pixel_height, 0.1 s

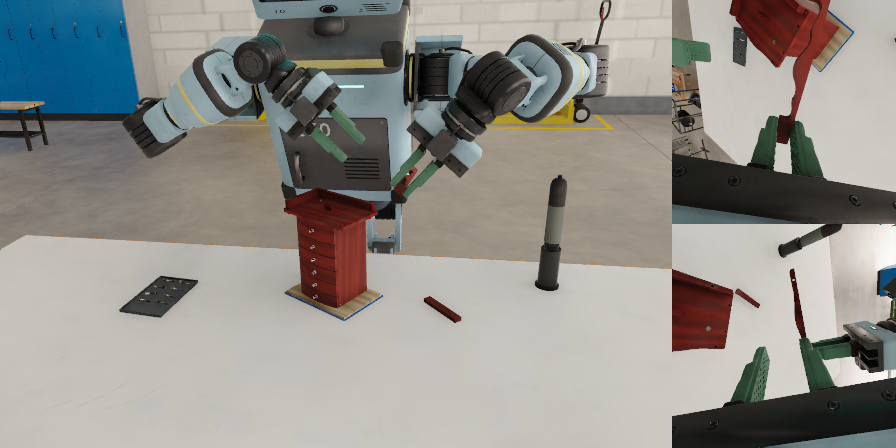R 14 240 922, 69 71 -14, 69 -71 -14, 35. L 98 285 841, -64 76 13, 72 65 -26, 16. Base. Camera 575, -1 38 92, 100 4 0

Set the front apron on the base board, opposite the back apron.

R348145336500500500500 L378171309506495505484 B500500500
